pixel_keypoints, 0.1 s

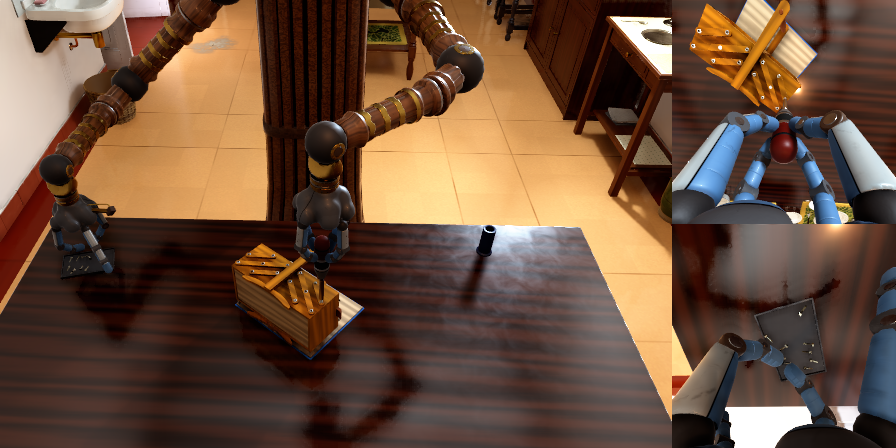R -737 67 1673, -1 75 67, -73 45 -52, 10, tips 0 -15 163, 146 0 158, 0 15 163, -146 0 157. L -31 58 1268, -4 76 65, 71 -43 55, 28, tips 0 23 178, 23 0 177, 1 -24 178, -24 0 178. Base. Camera 1982, 2 -75 -66

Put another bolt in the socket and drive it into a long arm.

R240487500t500500500i500500500m500500499r501500500 L487474499491532496479541503t499472482i462501474m499543468r538498474 B500500500
